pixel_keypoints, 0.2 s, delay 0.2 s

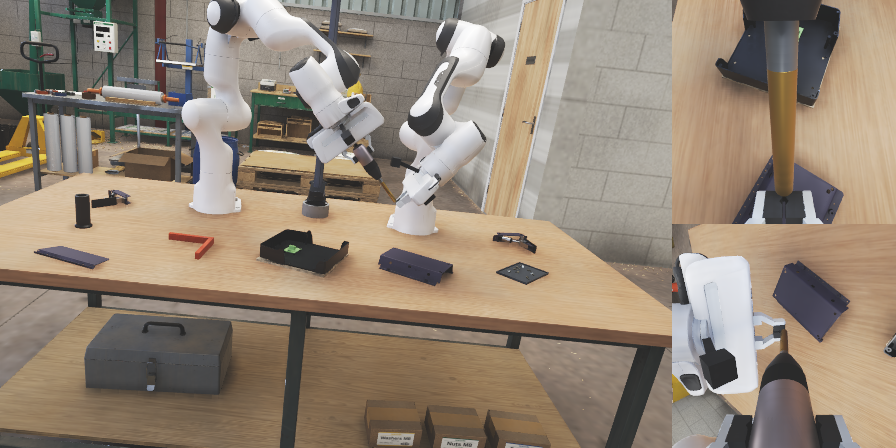R 70 -189 1334, 58 78 22, -82 55 18, 37. L 179 -60 1374, -72 66 22, 2 -29 96, 2. Camera 527, 10 -95 -30

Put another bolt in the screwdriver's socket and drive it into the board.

R499339501532387501518402500 L596422500562464505563469495
